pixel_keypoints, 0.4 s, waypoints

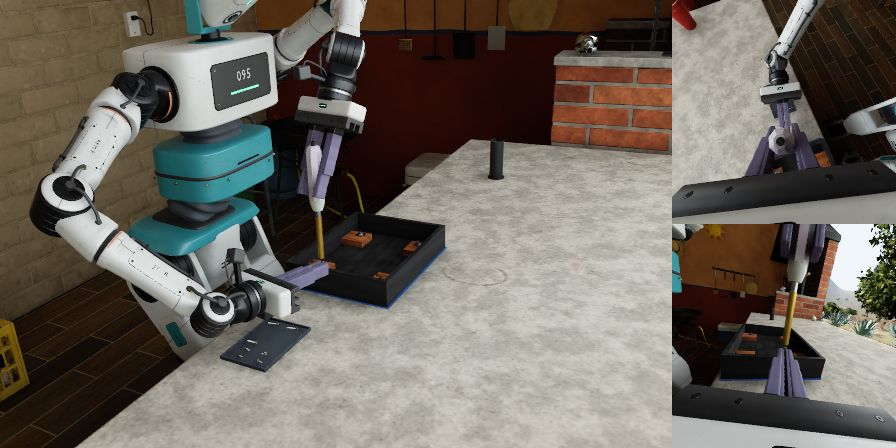R -31 87 1266, 67 -24 70, 74 21 -64, 2. L -44 -63 1203, -24 97 5, -74 -21 64, 28. Base. Camera 637, -5 -93 -38

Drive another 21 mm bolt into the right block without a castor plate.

R438595500480564499486567502 L491355502473447495481450510 B500500500
